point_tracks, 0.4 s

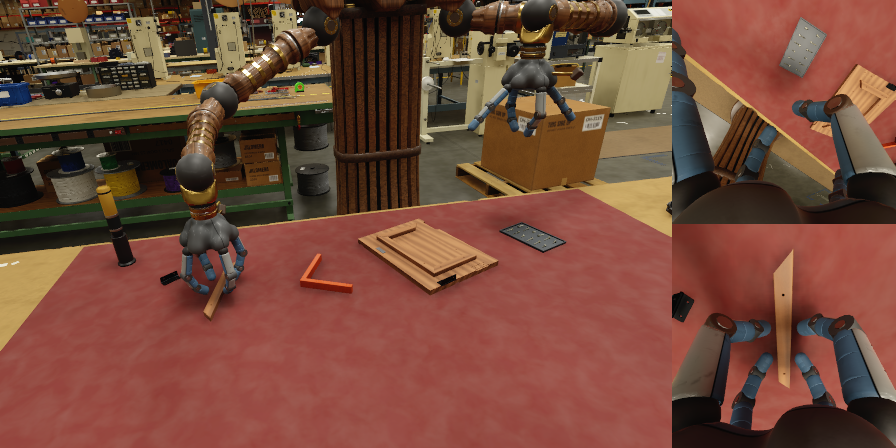R -289 140 1011, 5 89 45, 68 30 -67, 58, tips 0 -39 178, 39 0 179, 0 38 179, -39 0 179. L 513 -265 1133, 5 89 45, 18 43 -88, 40, tips 0 30 179, 146 0 158, 0 -30 179, -146 0 157. Base. Camera 589, -5 -89 -44
0: (208.8, 237.1, 0.958)
1: (210.4, 273.7, 1.037)
2: (226.0, 286.1, 0.985)
3: (0.000, -0.039, 0.178)
4: (0.039, 0.000, 0.179)
5: (0.000, 0.038, 0.179)
6: (-0.039, 0.000, 0.179)
10: (527.4, 81.4, 1.079)
11: (527.0, 129.5, 1.106)
12: (514.5, 124.5, 1.160)
13: (0.000, 0.030, 0.179)
14: (0.146, 0.000, 0.158)
15: (0.000, -0.030, 0.179)
16: (-0.146, 0.000, 0.157)
base: (0.000, 0.000, 0.000)

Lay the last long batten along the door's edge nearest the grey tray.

0: (209.8, 242.0, 0.963)
1: (211.3, 278.2, 1.043)
2: (226.8, 290.6, 0.991)
5: (0.000, 0.039, 0.179)
10: (527.5, 81.3, 1.079)
11: (527.1, 129.3, 1.106)
12: (514.5, 124.4, 1.160)
13: (0.000, 0.029, 0.179)
16: (-0.147, 0.000, 0.157)
